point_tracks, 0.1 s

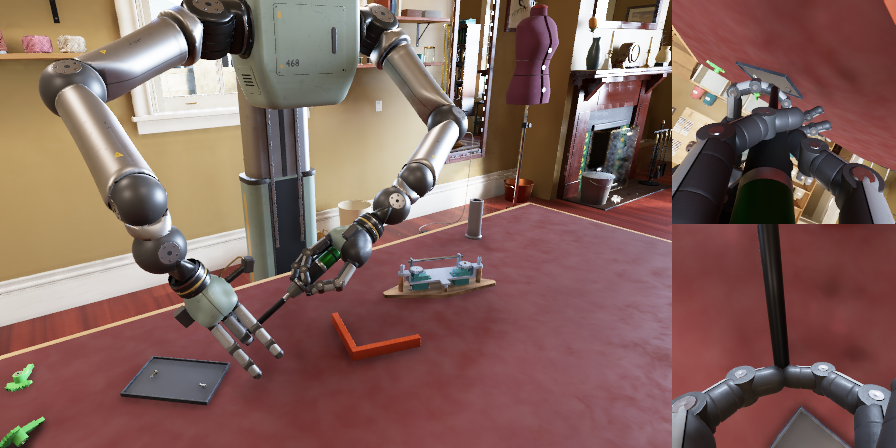R -161 201 779, 44 71 55, 54 28 -79, 0, tips 0 -8 128, 23 96 135, 0 5 130, -23 92 137. L -50 113 814, -70 64 -31, 71 58 -41, 22, tips 0 10 145, 23 5 140, 0 -30 149, -23 2 142. Base. Camera 1256, -2 -94 -35
0: (205.0, 294.0, 0.712)
1: (243.4, 332.5, 0.787)
2: (247.6, 337.9, 0.771)
3: (0.000, -0.008, 0.128)
4: (0.023, 0.096, 0.135)
5: (0.000, 0.005, 0.130)
6: (-0.023, 0.092, 0.137)
10: (352.3, 241.3, 0.851)
11: (315.9, 290.3, 0.805)
12: (300.5, 276.0, 0.822)
13: (0.000, 0.010, 0.145)
14: (0.023, 0.005, 0.140)
15: (0.000, -0.030, 0.149)
16: (-0.023, 0.002, 0.142)
base: (0.000, 0.000, 0.000)

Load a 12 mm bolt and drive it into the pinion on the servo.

0: (204.9, 294.0, 0.712)
1: (243.4, 332.5, 0.787)
2: (247.6, 337.9, 0.771)
3: (0.000, -0.005, 0.126)
5: (0.000, 0.001, 0.128)
10: (352.1, 240.3, 0.852)
11: (313.4, 287.3, 0.811)
12: (303.3, 277.5, 0.819)
13: (0.000, -0.013, 0.133)
14: (0.023, 0.004, 0.140)
15: (0.000, 0.009, 0.134)
16: (-0.023, 0.001, 0.142)
